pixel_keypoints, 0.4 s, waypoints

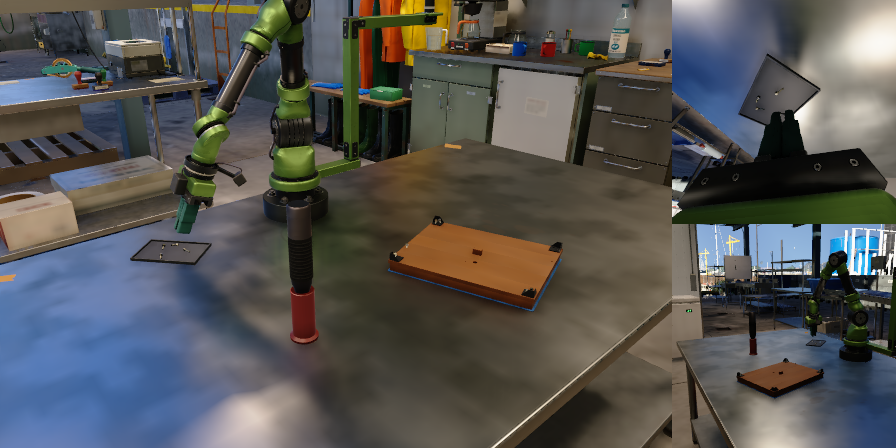R -328 4 1145, -35 87 34, 53 48 -70, 6. Camera 534, -2 -91 -40

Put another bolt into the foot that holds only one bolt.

R346427531334495537331504528
